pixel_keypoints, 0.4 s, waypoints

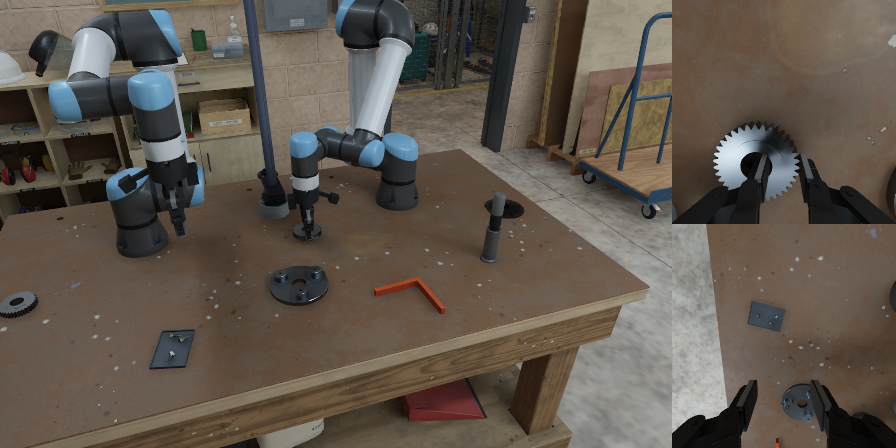R -328 -9 1023, 2 85 53, -30 -50 81, 56. L -85 17 1468, 1 85 52, 17 51 -84, 31. Camera 825, -1 -85 -52

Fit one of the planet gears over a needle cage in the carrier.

R332415500 L464443456466504457465494453
